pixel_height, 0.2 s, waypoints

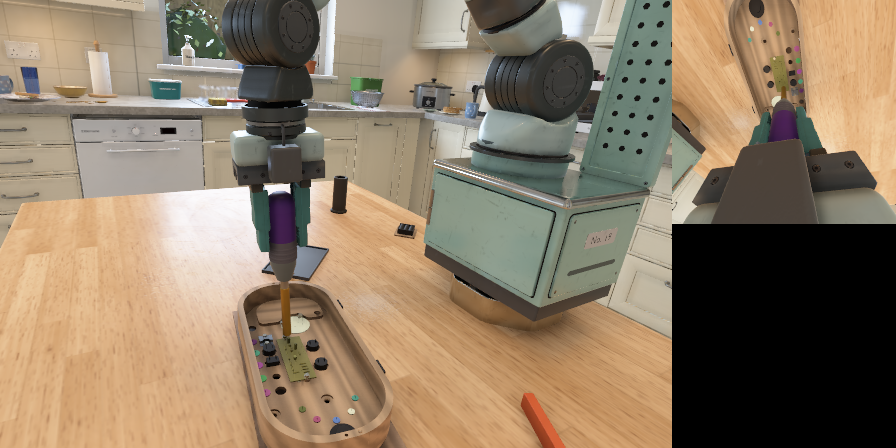R -52 186 451, 7 100 3, -94 7 -33, 34. Camera 370, 2 35 94, 100 -7 0

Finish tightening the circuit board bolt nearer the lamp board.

R286234181497504507466
